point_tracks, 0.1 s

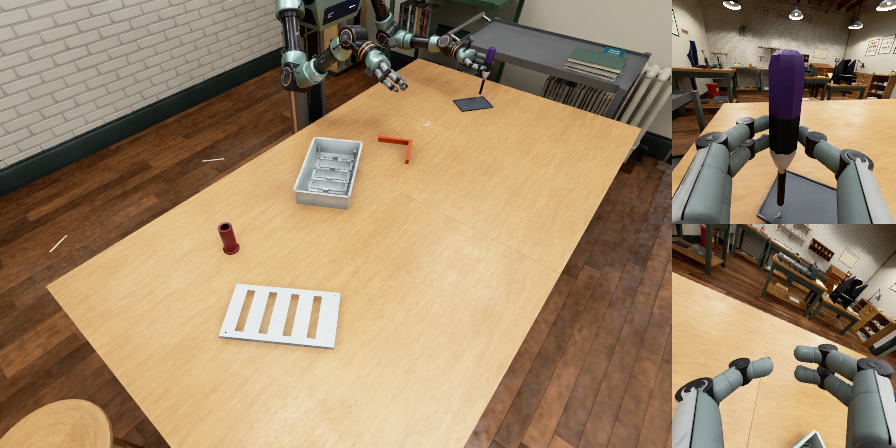R 197 -400 1144, 61 76 -24, -53 17 -83, 20, tips 0 -19 129, 12 18 131, -12 18 131. L 635 -666 1634, 57 62 -53, -82 42 -39, 24, tips 0 21 146, 12 -21 146, -12 -20 146. Base. Camera 877, -1 -69 -72
0: (375.9, 61.0, 1.172)
1: (404.1, 88.6, 1.160)
2: (398.9, 86.9, 1.128)
3: (0.000, -0.019, 0.129)
4: (0.012, 0.018, 0.131)
5: (-0.012, 0.018, 0.131)
10: (464.1, 54.3, 1.698)
11: (481.8, 66.8, 1.626)
12: (488.8, 64.1, 1.643)
13: (0.000, 0.021, 0.146)
14: (0.012, -0.021, 0.146)
15: (-0.012, -0.020, 0.146)
base: (0.000, 0.000, 0.000)

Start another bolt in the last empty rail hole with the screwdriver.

0: (375.8, 61.0, 1.172)
1: (404.0, 88.6, 1.160)
2: (398.8, 87.0, 1.128)
3: (0.000, -0.018, 0.129)
4: (0.012, 0.017, 0.131)
5: (-0.012, 0.017, 0.131)
10: (464.1, 54.0, 1.697)
11: (483.1, 66.1, 1.627)
12: (487.7, 64.2, 1.639)
13: (0.000, -0.003, 0.136)
14: (0.012, -0.002, 0.139)
15: (-0.012, -0.003, 0.139)
